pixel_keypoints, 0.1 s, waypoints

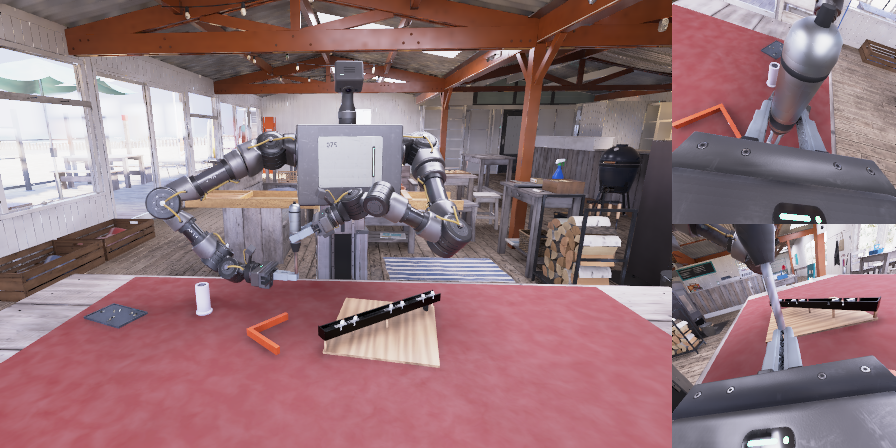R -130 163 1142, 97 6 -22, -23 23 -94, 3. L -124 37 1109, -88 46 9, -3 -24 97, 35. Base. Camera 527, 0 -97 -24

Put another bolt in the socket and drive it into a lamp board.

R422573501459576504455581497 L493490501459516486459520516 B500500500
